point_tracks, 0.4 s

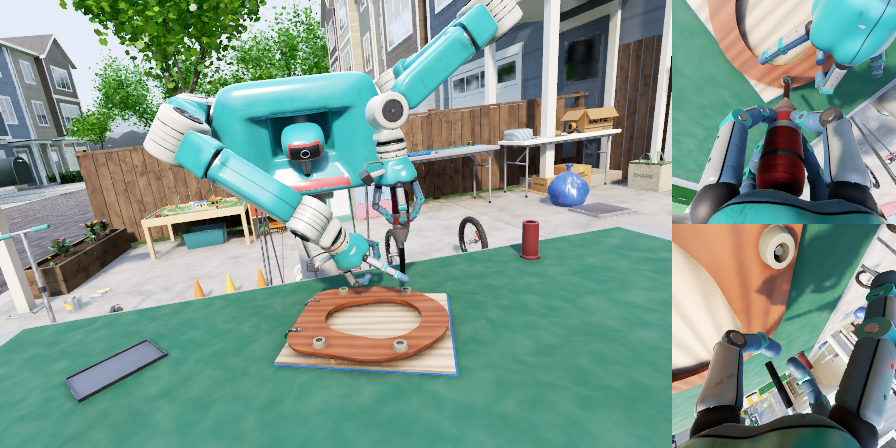R 83 103 780, 62 52 59, 47 -85 25, 13, tips 0 -13 112, 96 0 109, 0 13 111, -96 0 109. L 134 -12 732, 18 94 28, -98 17 4, 23, tips 0 17 120, 18 0 122, 0 -19 122, -20 0 122. Base. Camera 382, -12 -96 -25
0: (339.4, 243.3, 0.709)
1: (369.3, 276.2, 0.776)
2: (376.0, 263.0, 0.784)
3: (0.000, -0.013, 0.112)
4: (0.096, 0.000, 0.109)
5: (0.000, 0.013, 0.111)
6: (-0.096, 0.000, 0.109)
10: (391.7, 159.6, 0.699)
11: (389.2, 218.8, 0.733)
12: (409.7, 215.2, 0.731)
13: (0.000, 0.017, 0.120)
14: (0.018, 0.000, 0.122)
15: (0.000, -0.019, 0.122)
16: (-0.020, 0.000, 0.122)
base: (0.000, 0.000, 0.000)

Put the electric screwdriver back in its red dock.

0: (339.2, 241.4, 0.708)
1: (369.2, 274.6, 0.774)
2: (375.9, 261.4, 0.782)
3: (0.000, -0.013, 0.111)
4: (0.096, 0.000, 0.108)
6: (-0.096, 0.000, 0.108)
10: (391.4, 158.0, 0.698)
11: (392.4, 216.8, 0.732)
12: (405.8, 214.4, 0.731)
13: (0.000, -0.008, 0.103)
14: (-0.019, 0.000, 0.092)
15: (0.000, 0.019, 0.091)
16: (0.017, 0.000, 0.093)
